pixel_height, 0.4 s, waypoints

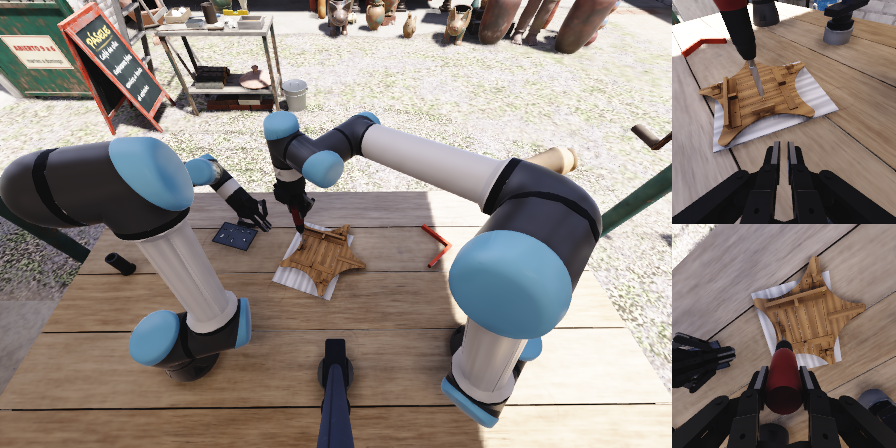R -118 606 493, 0 100 0, 82 0 -57, 34. L -255 755 540, 65 62 -44, -61 8 -79, 8. Camera 855, 0 81 59, 100 0 0

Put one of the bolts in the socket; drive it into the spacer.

R296208250500500500466 L245226089533507540501
